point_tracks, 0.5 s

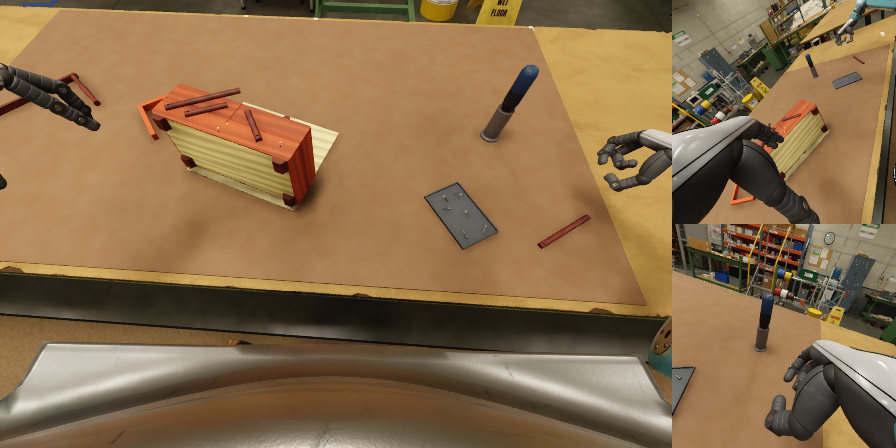R 509 -99 564, -44 36 82, 13 -88 45, 13, tips 17 27 106, 17 67 108, 6 44 74. L -354 -91 354, 11 53 84, -60 71 -37, 96, tips 15 12 123, 21 -106 124, 4 -106 125. Base. Camera 1340, 0 -46 -89
0: (687.7, 133.4, 0.465)
1: (601.1, 178.5, 0.556)
2: (596.3, 164.8, 0.571)
3: (0.017, 0.027, 0.106)
4: (0.017, 0.067, 0.108)
5: (0.006, 0.044, 0.074)
10: (-89.8, 43.6, 0.253)
11: (-7.1, 179.0, 0.332)
12: (86.1, 119.8, 0.375)
13: (0.015, 0.012, 0.123)
14: (0.021, -0.106, 0.124)
15: (0.004, -0.106, 0.125)
base: (0.000, 0.000, 0.000)

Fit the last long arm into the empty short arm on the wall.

0: (653.4, 146.3, 0.502)
1: (585.1, 194.5, 0.586)
2: (575.1, 181.2, 0.601)
4: (0.018, 0.066, 0.108)
10: (-90.1, 43.8, 0.253)
11: (-7.1, 179.1, 0.332)
12: (86.0, 119.8, 0.375)
